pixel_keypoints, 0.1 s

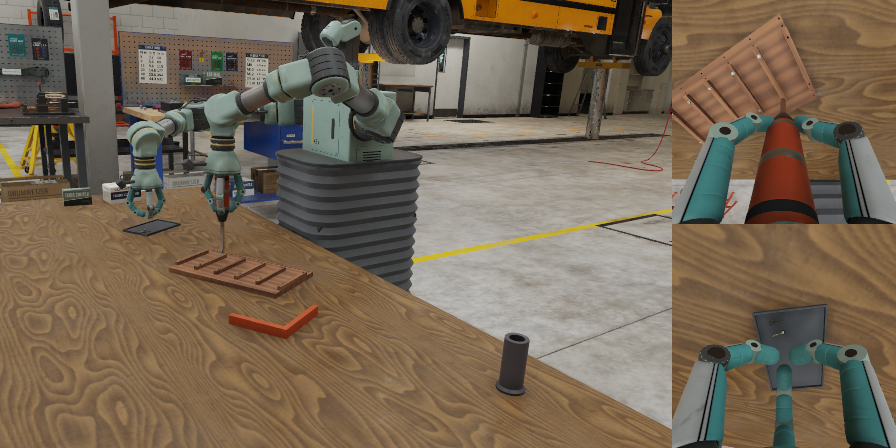R -564 -21 1713, -4 96 27, -46 -26 85, 13, tips 0 -15 132, 13 7 132, -13 8 133. L -288 -40 1446, -6 96 26, -89 -16 42, 25, tips 0 21 145, 17 -10 145, -18 -10 145. Base. Camera 502, 4 -96 -27

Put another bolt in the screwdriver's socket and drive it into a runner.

R311429500313489502311486498t500500500i500500500m501500499 L387405500381474498391476502t500475485i464519471m538517469
